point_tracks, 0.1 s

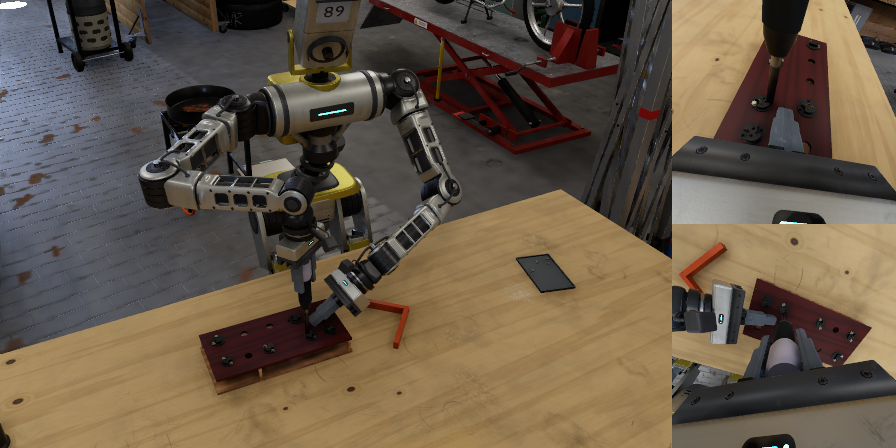R -65 121 1343, 5 84 54, -51 48 -71, 34. L -48 217 1448, -76 65 -4, -46 -48 75, 0. Base. Camera 1794, 0 -84 -55
0: (299.4, 233.0, 1.279)
1: (311.0, 273.5, 1.362)
2: (296.9, 287.5, 1.324)
10: (353.6, 283.7, 1.454)
11: (311.9, 315.8, 1.456)
12: (315.7, 321.1, 1.441)
base: (0.000, 0.000, 0.000)

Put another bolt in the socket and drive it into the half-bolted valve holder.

0: (299.4, 229.1, 1.278)
1: (306.8, 274.3, 1.349)
2: (301.6, 279.4, 1.335)
10: (353.0, 288.6, 1.467)
11: (313.1, 321.6, 1.476)
12: (316.9, 326.9, 1.461)
